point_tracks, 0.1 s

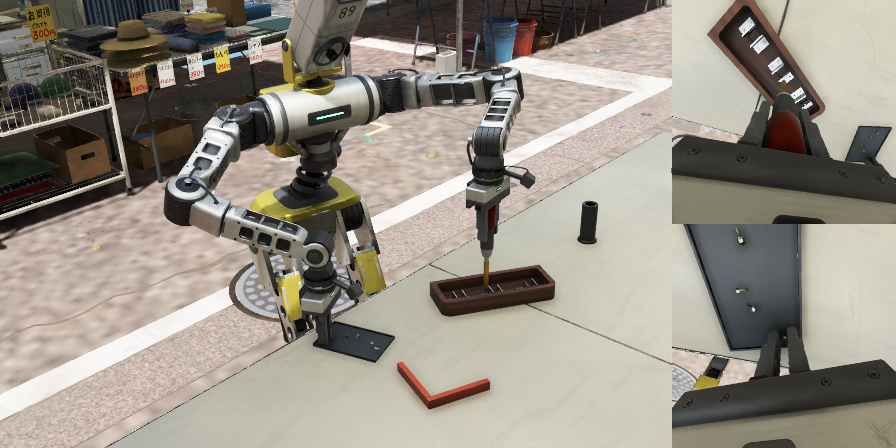R -24 237 1609, 6 90 43, -35 43 -84, 11. L 332 17 1657, 7 90 43, -63 37 -68, 34. Base. Camera 930, -6 -90 -43
0: (320.0, 286.0, 1.557)
1: (326.4, 330.7, 1.622)
2: (321.2, 338.7, 1.597)
10: (487.5, 179.9, 1.606)
11: (480.4, 235.4, 1.639)
12: (492.7, 226.0, 1.676)
base: (0.000, 0.000, 0.000)

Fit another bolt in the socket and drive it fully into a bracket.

0: (319.8, 286.6, 1.558)
1: (326.3, 331.3, 1.623)
2: (321.1, 339.3, 1.597)
10: (487.4, 179.3, 1.606)
11: (481.4, 233.9, 1.642)
12: (491.5, 226.2, 1.672)
